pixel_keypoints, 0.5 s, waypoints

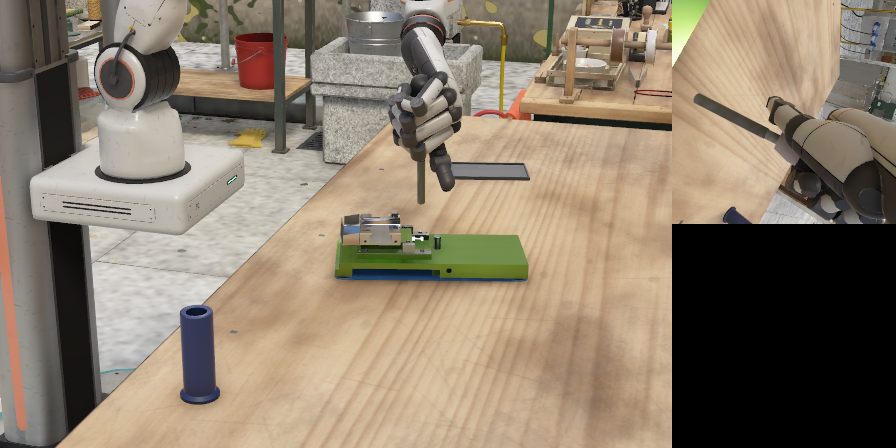R 56 -96 1542, -69 66 -28, 69 50 -52, 0, tips 93 135 113, 31 56 100, 8 53 86, -16 52 82, -41 62 93. Base. Camera 1415, 0 -94 -34

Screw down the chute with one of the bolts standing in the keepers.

R587330546527405548537415549t498500501i500501497m500501497r500501497l500501499 B500500500
